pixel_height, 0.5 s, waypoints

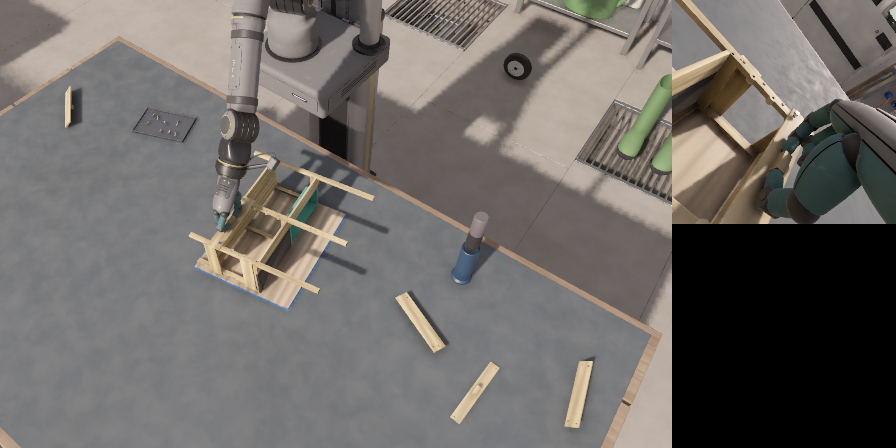R -215 1020 750, 1 100 0, -42 1 -91, 10, tips 15 24 91, 15 55 91, 5 37 57. Base. Camera 1138, 1 81 59, 100 -1 0

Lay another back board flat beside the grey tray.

R230221122500500500507t499495500i499504500m500499506 B500500500
